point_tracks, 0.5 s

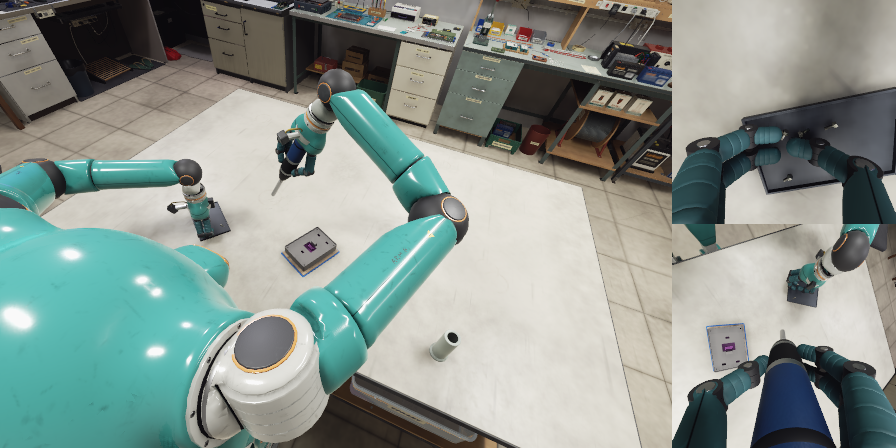R -111 -146 734, -48 43 77, -54 -83 12, 27, tips 0 -23 144, 12 21 145, -12 21 146. L -412 20 969, -8 66 74, -27 -73 62, 4, tips 0 11 129, 12 -10 131, -12 -10 130. Base. Camera 1530, 8 -66 -74
0: (310.0, 130.7, 0.642)
1: (294.7, 171.0, 0.731)
2: (284.6, 155.6, 0.737)
3: (0.000, -0.023, 0.144)
4: (0.012, 0.021, 0.145)
5: (-0.012, 0.021, 0.146)
10: (197.6, 202.6, 0.880)
11: (207.1, 226.4, 0.977)
12: (207.1, 232.0, 0.962)
13: (0.000, 0.011, 0.129)
14: (0.012, -0.010, 0.131)
15: (-0.012, -0.010, 0.130)
base: (0.000, 0.000, 0.000)

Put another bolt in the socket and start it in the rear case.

0: (310.1, 130.2, 0.641)
1: (293.2, 168.2, 0.731)
2: (286.3, 157.6, 0.735)
3: (0.000, 0.007, 0.130)
4: (0.012, -0.003, 0.135)
5: (-0.012, -0.003, 0.136)
10: (197.7, 202.8, 0.881)
11: (207.2, 227.1, 0.976)
12: (207.2, 231.7, 0.964)
13: (0.000, 0.006, 0.128)
14: (0.012, -0.006, 0.131)
15: (-0.012, -0.006, 0.130)
